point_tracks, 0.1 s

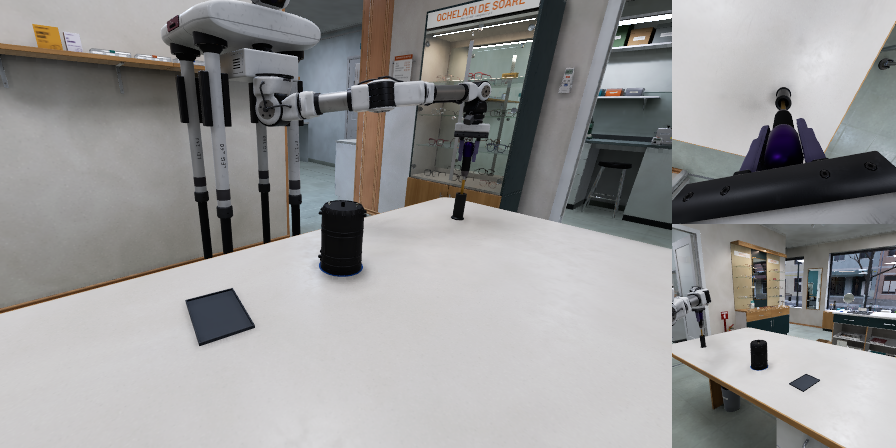R 478 -241 1145, -3 94 33, -95 -13 30, 36. Base. Camera 377, 3 -94 -34
0: (471.6, 122.6, 1.105)
1: (474.1, 157.6, 1.137)
2: (457.9, 156.5, 1.153)
base: (0.000, 0.000, 0.000)

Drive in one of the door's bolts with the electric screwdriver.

0: (473.1, 109.7, 1.070)
1: (470.5, 145.8, 1.107)
2: (464.3, 145.5, 1.113)
